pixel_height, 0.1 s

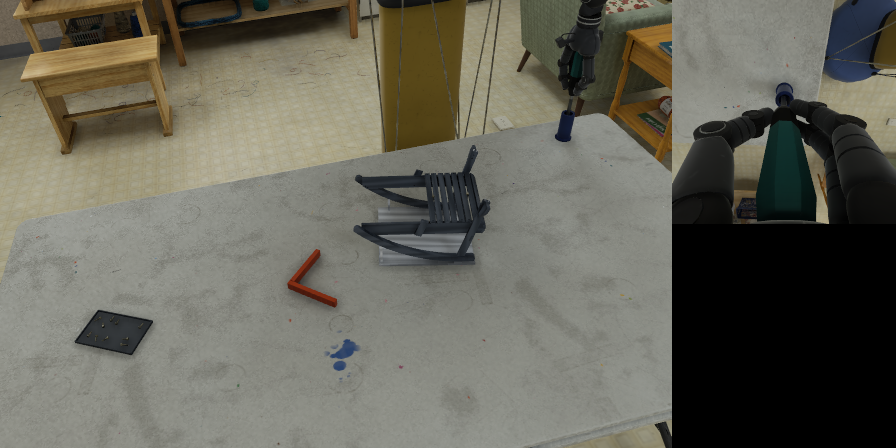R 626 856 1512, 0 100 0, -20 0 98, 19, tips 0 -24 176, 15 16 177, -15 18 178. Base. Camera 1038, -5 66 75, 100 7 0

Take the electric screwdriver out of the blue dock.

R573075214500500500485t500522491i500484493m500482493
